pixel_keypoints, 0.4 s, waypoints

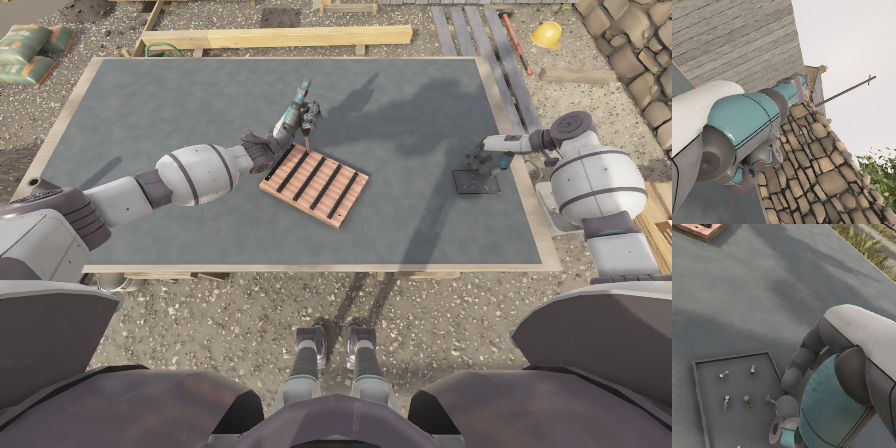R 490 -187 836, -13 48 87, -77 -60 22, 0, tips 24 44 133, 27 73 135, 9 55 93. L -24 -310 688, 96 5 -27, -13 95 -30, 0, tips 88 -116 98, 32 -50 87, 7 -44 75. Base. Head 0 68. Camera 725, 0 -38 -93

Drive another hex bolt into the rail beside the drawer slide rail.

R664379501642422499635415502t500500500i500500500m500500500 L453344506490343505491334505t495497500i500499498m500498496 B500500500
